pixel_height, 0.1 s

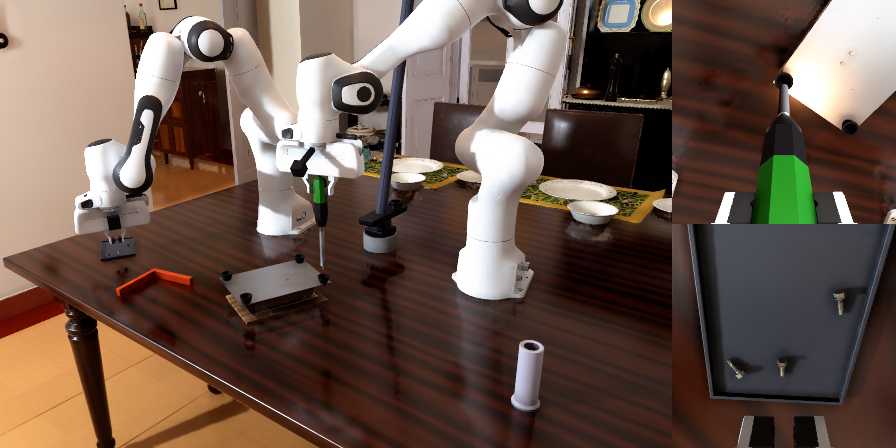R -650 579 1488, 0 100 0, 90 -1 43, 10. L -43 351 1182, -1 100 -2, -90 0 43, 28. Camera 632, -1 35 94, 100 2 0

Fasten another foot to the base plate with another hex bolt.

R115238054500500500501 L319193268500500500472
